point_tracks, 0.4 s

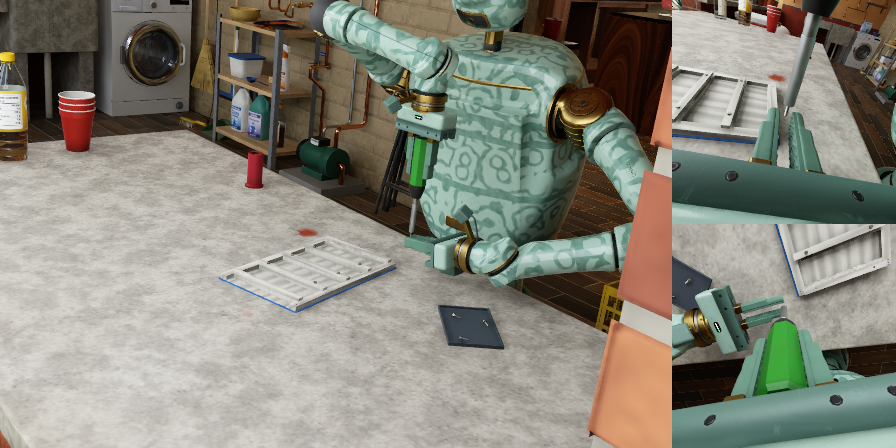R 162 -104 1621, -9 94 34, -70 -30 65, 31. L 155 35 1663, -71 -17 69, 71 -18 68, 12. Base. Camera 1415, 9 -94 -34
0: (426.8, 108.2, 1.580)
1: (429.0, 172.5, 1.605)
2: (409.0, 165.6, 1.638)
10: (462.1, 252.0, 1.581)
11: (418.1, 239.0, 1.674)
12: (407.9, 242.1, 1.652)
base: (0.000, 0.000, 0.000)

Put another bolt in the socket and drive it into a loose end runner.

0: (427.7, 99.6, 1.575)
1: (427.9, 163.6, 1.603)
2: (411.7, 158.2, 1.630)
10: (462.1, 251.9, 1.580)
11: (418.2, 238.9, 1.674)
12: (408.0, 242.0, 1.652)
